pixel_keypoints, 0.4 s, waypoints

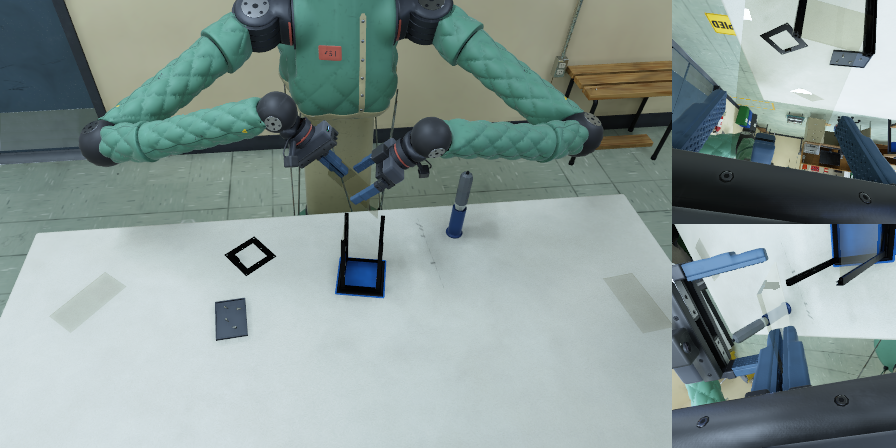R 13 -126 1227, 68 55 49, -73 43 53, 2. L 52 -98 1236, -73 43 53, -8 71 -70, 103. Base. Camera 1114, -1 -70 -72

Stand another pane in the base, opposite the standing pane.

R469370499507416501502420498 L564397496522459498525412494 B500500500
